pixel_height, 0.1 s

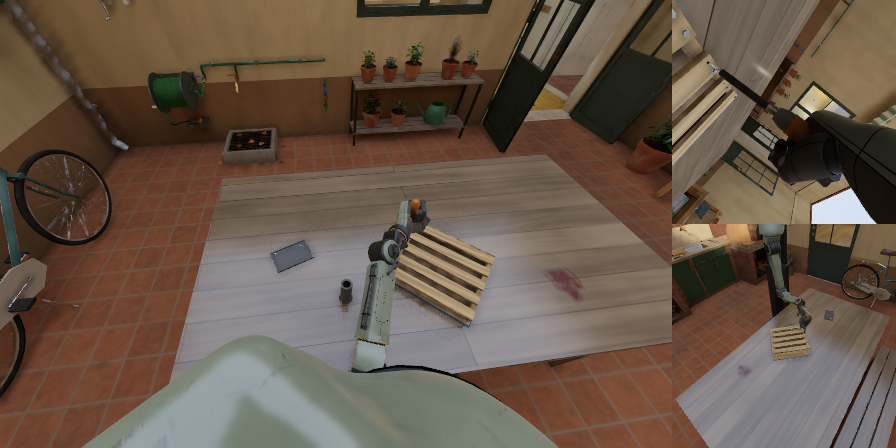R 324 622 566, 97 3 26, -26 6 96, 0, tips 44 76 123, 27 49 77, 7 48 77, -13 45 71. Base. Head 50 50. Camera 845, 0 77 64, 100 0 0

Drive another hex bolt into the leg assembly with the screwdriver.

R432213220500500501500t499502499i500507493m500507496r500502498 B500500500 E499500
